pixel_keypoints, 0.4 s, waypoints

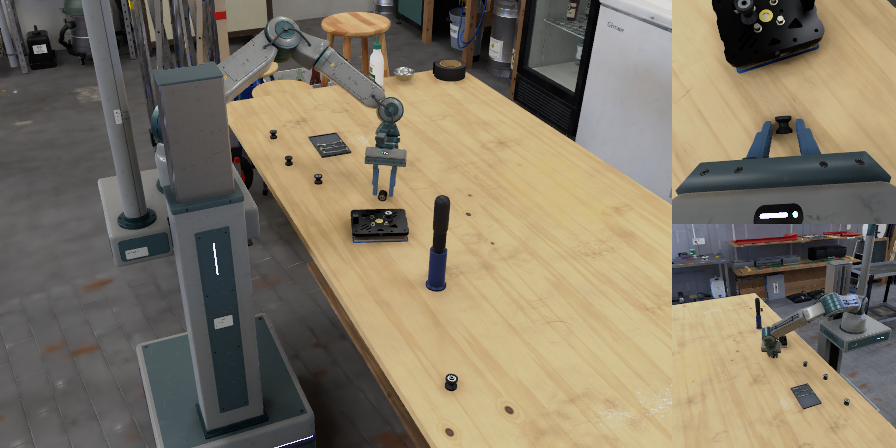R 131 -89 1970, -8 99 9, -98 -9 17, 33. Base. Camera 1006, -1 -84 -54

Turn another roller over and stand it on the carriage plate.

R546393472555453497536450497 B500500500
